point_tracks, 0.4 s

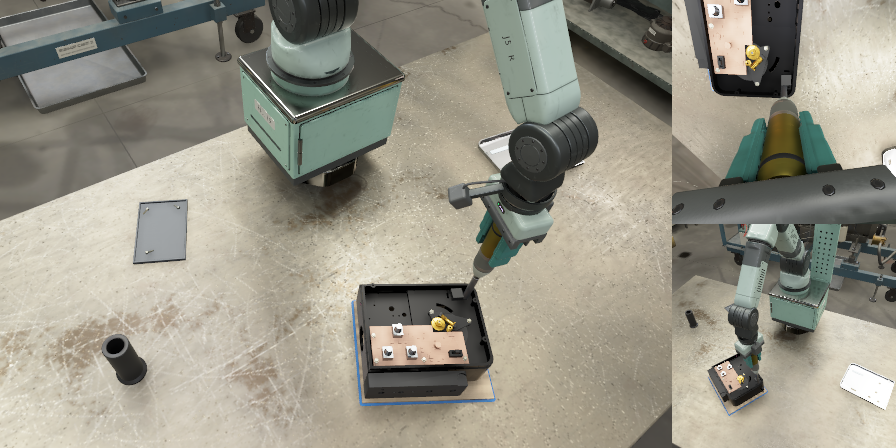R 239 35 761, -5 58 81, -29 -79 54, 34. Camera 829, 8 -60 -80
0: (520.1, 197.1, 0.663)
1: (500.6, 260.9, 0.746)
2: (484.5, 232.2, 0.775)

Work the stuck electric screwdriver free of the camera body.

0: (520.9, 196.8, 0.662)
1: (498.7, 258.2, 0.748)
2: (485.5, 234.6, 0.771)
